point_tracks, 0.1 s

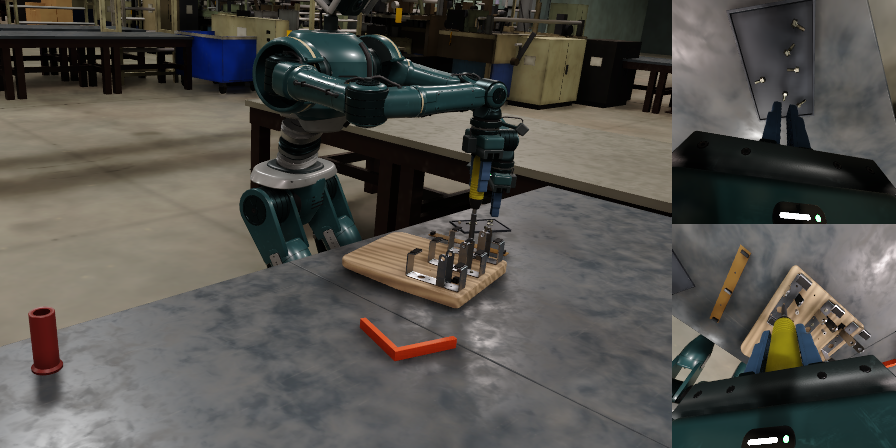R 330 -92 1497, -5 94 33, 23 33 -92, 33. L 456 -35 1853, -5 94 33, 8 -32 94, 9. Base. Camera 1353, 5 -94 -33
0: (483.6, 132.1, 1.458)
1: (472.5, 180.2, 1.521)
2: (482.3, 186.5, 1.473)
10: (499.4, 170.2, 1.813)
11: (492.8, 209.2, 1.866)
12: (494.3, 212.3, 1.839)
base: (0.000, 0.000, 0.000)

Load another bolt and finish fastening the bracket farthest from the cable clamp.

0: (483.3, 133.9, 1.459)
1: (475.3, 183.8, 1.507)
2: (479.0, 186.2, 1.489)
10: (499.2, 173.1, 1.815)
11: (492.6, 211.9, 1.868)
12: (494.3, 215.1, 1.840)
